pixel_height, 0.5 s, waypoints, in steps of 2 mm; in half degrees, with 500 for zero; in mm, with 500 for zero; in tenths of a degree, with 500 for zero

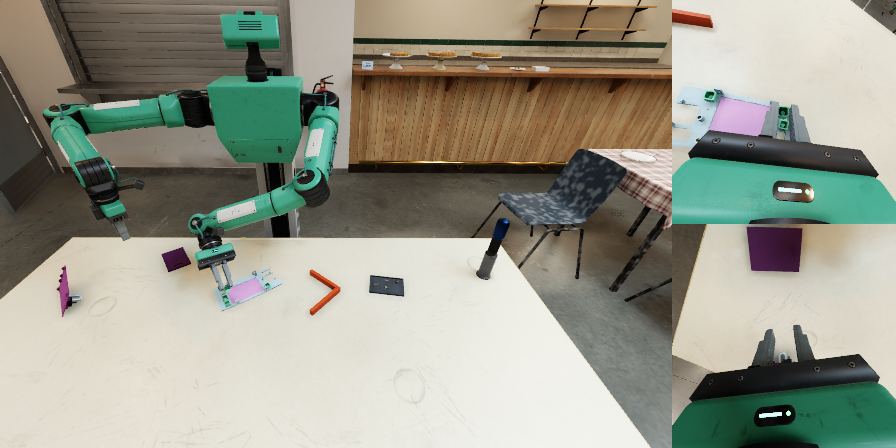R -655 569 768, 0 100 0, 74 0 -67, 28. L -330 688 672, 43 59 -69, -81 -9 -58, 16. Base. Camera 1510, 1 56 83, 100 -1 0

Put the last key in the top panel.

R122233471 L220285399505508490484 B500500500
